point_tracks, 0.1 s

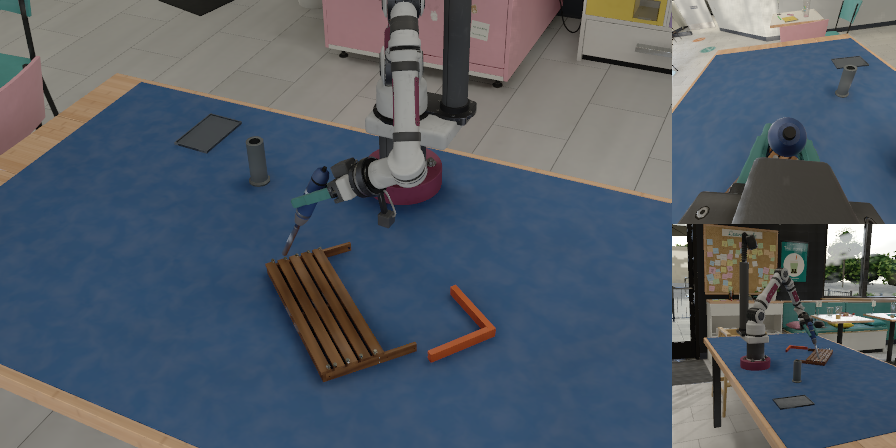R -57 -48 1621, -72 20 66, 56 -39 73, 30. Camera 1130, -6 -79 -61
0: (351.8, 181.9, 1.542)
1: (295.6, 202.0, 1.603)
2: (311.6, 192.0, 1.639)

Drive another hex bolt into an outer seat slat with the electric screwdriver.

0: (334.9, 170.9, 1.540)
1: (287.5, 196.3, 1.613)
2: (293.6, 191.4, 1.628)
